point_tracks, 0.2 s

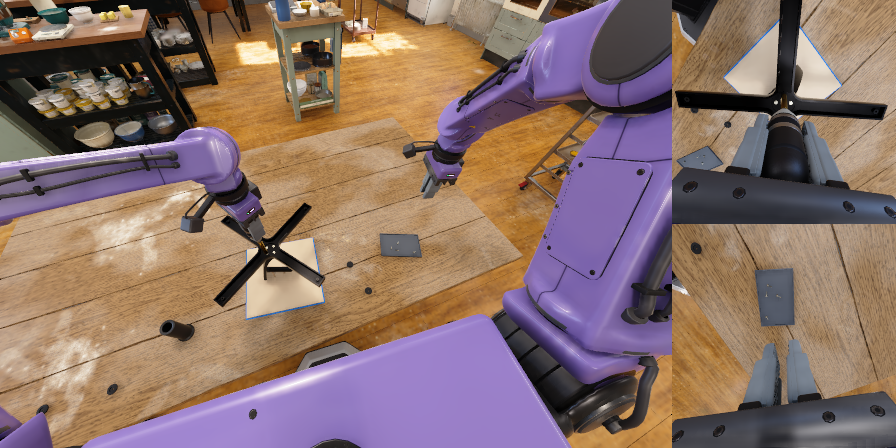R 256 -91 627, 0 56 83, -10 -83 55, 13. L -193 10 516, 0 56 83, -77 -53 35, 35. Base. Camera 750, 0 -56 -83
0: (444.1, 155.9, 0.527)
1: (428.5, 194.8, 0.618)
2: (424.7, 186.0, 0.636)
10: (231.2, 192.7, 0.416)
11: (243.8, 221.3, 0.526)
12: (259.0, 234.0, 0.506)
base: (0.000, 0.000, 0.000)

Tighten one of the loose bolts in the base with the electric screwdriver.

0: (444.2, 155.9, 0.527)
1: (428.5, 194.8, 0.618)
2: (424.8, 186.1, 0.636)
10: (231.7, 193.5, 0.418)
11: (245.5, 222.8, 0.526)
12: (257.8, 233.2, 0.510)
